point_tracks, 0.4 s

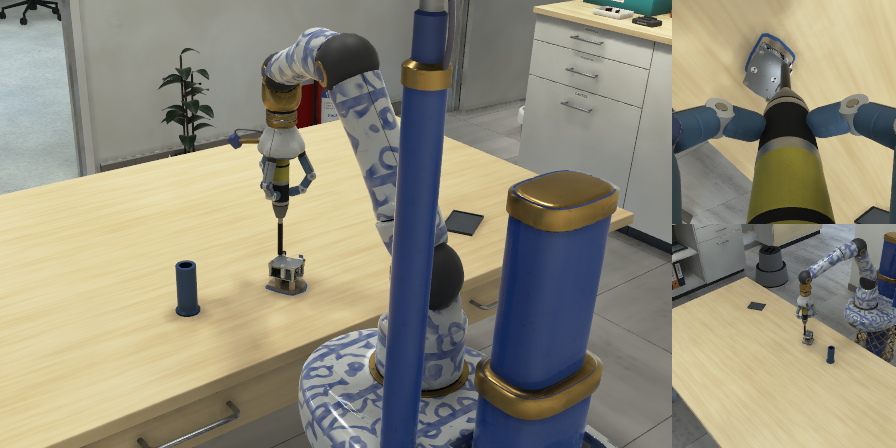R -109 -57 1702, -3 90 44, 42 -39 82, 29, tips 0 -21 132, 22 12 132, -18 10 132. Base. Camera 884, 3 -90 -43
0: (280.4, 137.3, 1.650)
1: (274.4, 198.7, 1.682)
2: (286.0, 189.9, 1.722)
3: (0.000, -0.021, 0.132)
4: (0.022, 0.012, 0.132)
5: (-0.018, 0.010, 0.132)
base: (0.000, 0.000, 0.000)

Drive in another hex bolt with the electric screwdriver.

0: (280.4, 136.8, 1.649)
1: (276.1, 196.9, 1.688)
2: (284.2, 190.7, 1.716)
3: (0.000, -0.006, 0.121)
4: (0.003, 0.000, 0.119)
5: (0.002, -0.001, 0.116)
